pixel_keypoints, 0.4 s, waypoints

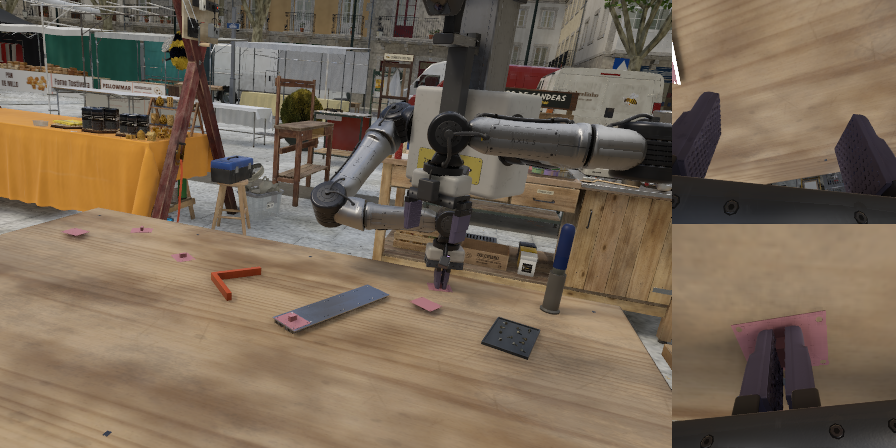R 282 158 1281, -8 96 28, -99 -9 4, 7. L 180 7 869, -9 96 28, 70 26 -67, 88. Base. Camera 501, 9 -96 -28

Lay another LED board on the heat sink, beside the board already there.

R610502490607567489600566490 L606408500 B500500500
